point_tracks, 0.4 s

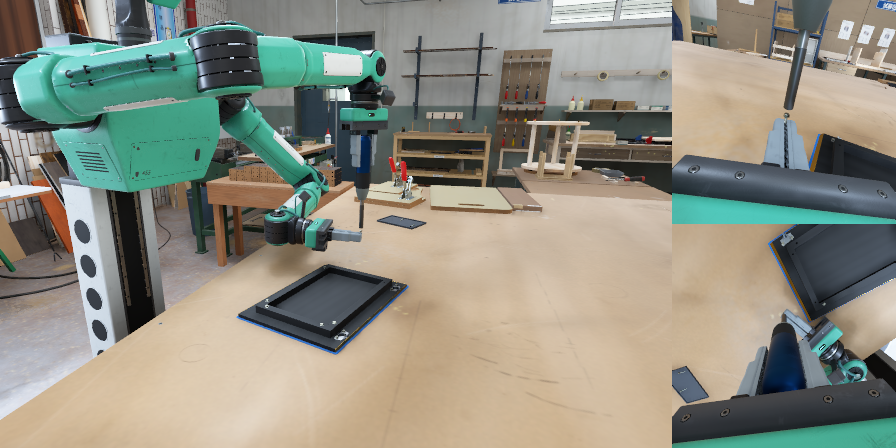R 65 -150 953, -1 96 27, -78 17 -60, 34. L 53 32 1009, 98 10 -17, -19 27 -94, 2. Base. Camera 391, 0 -96 -28
0: (363.5, 107.7, 0.920)
1: (370.5, 159.3, 0.970)
2: (353.6, 160.9, 0.937)
10: (309.7, 230.9, 1.029)
11: (355.2, 237.2, 0.999)
12: (356.5, 234.6, 1.019)
base: (0.000, 0.000, 0.000)

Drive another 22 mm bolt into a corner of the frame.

0: (363.0, 108.6, 0.921)
1: (364.9, 160.7, 0.960)
2: (358.6, 161.3, 0.948)
10: (309.7, 230.9, 1.029)
11: (355.3, 237.1, 0.999)
12: (356.4, 234.6, 1.018)
